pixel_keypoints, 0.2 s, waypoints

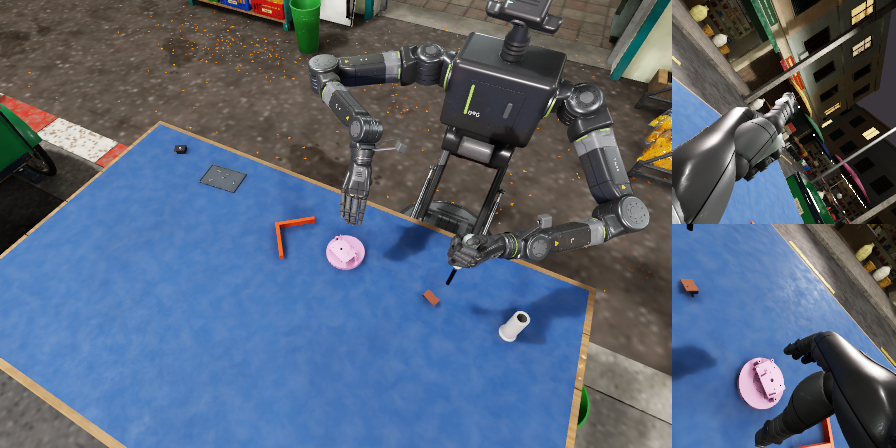R 73 -52 1137, 1 59 81, -21 79 -57, 96, tips 15 -12 123, 21 104 125, 4 107 126, -13 107 122, -28 104 102. L 255 16 885, -87 -49 9, 44 -66 61, 0, tips 65 -95 79, 22 -47 86, 5 -40 80, -11 -37 75, -29 -48 75. Base. Camera 1065, -1 -59 -81

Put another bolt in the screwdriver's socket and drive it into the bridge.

R525430500526452498520493503t500500500i500502499m500500500l501499500 L657548499610505500608514500t499499501i500501496m500500495r500499497l500500499 B503441500
